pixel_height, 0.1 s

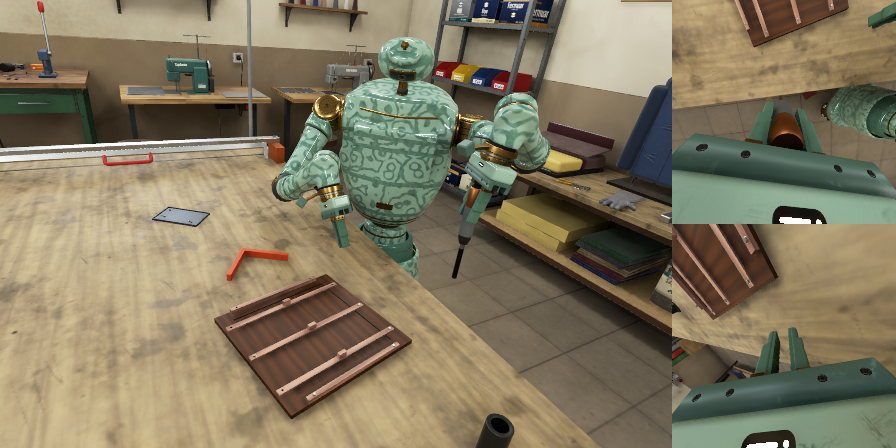R 62 523 928, 31 85 -43, -31 52 80, 14. L 312 339 766, -22 98 -3, -12 0 99, 30. Base. Camera 598, 4 45 89, 100 -8 0

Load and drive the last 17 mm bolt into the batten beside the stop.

R328239074514529489500 L468212261500500500471 B500500500
